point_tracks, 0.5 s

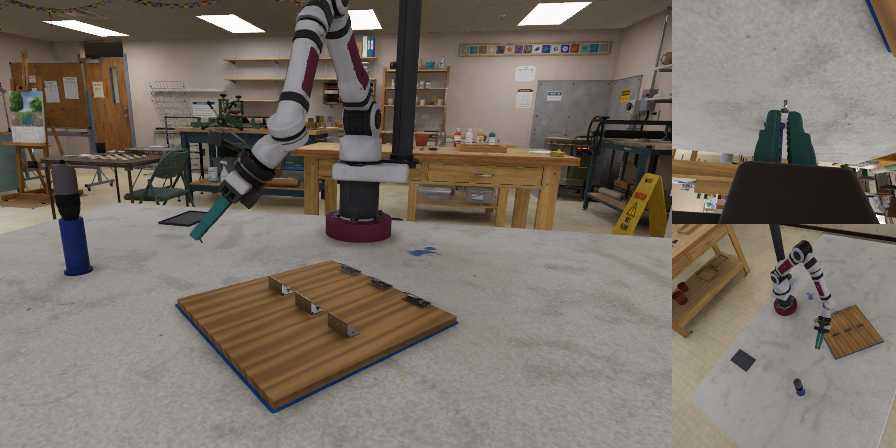R -244 13 731, -68 69 23, -8 24 -97, 5. Camera 295, 2 -97 -26
0: (240.6, 182.3, 0.704)
1: (201.4, 228.5, 0.744)
2: (195.6, 232.2, 0.719)

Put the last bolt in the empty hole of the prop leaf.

0: (293.0, 204.6, 0.649)
1: (233.7, 248.6, 0.661)
2: (233.1, 253.8, 0.635)
